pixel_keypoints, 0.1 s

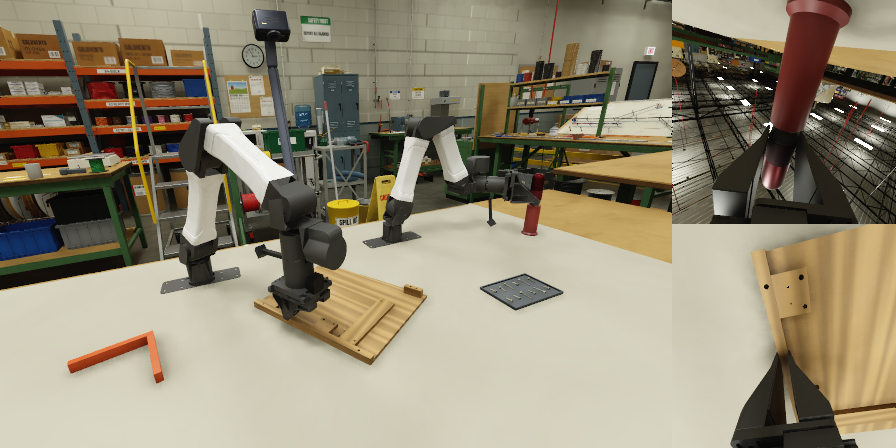R -100 186 638, 4 94 33, 61 -29 74, 10. L 643 -78 998, 88 11 -45, 46 -30 83, 35. Camera 1161, -5 -94 -33

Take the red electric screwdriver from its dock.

R446554500443640492459624507 L654459500695461496696466504
